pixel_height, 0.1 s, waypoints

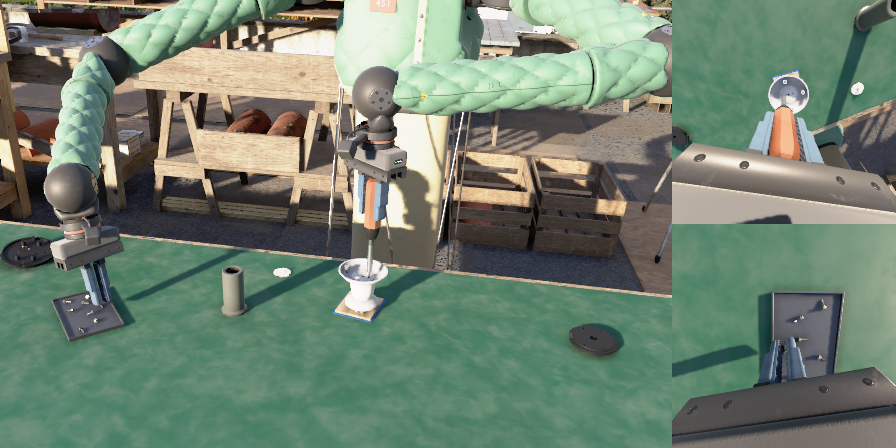R -417 639 1027, 18 97 -17, -69 1 -72, 8. L 77 461 1052, 0 100 0, -64 0 77, 29. Base. Camera 668, 1 42 91, 100 -3 0

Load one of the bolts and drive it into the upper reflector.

R100296030500500500501 L371210206500500499471 B500499500
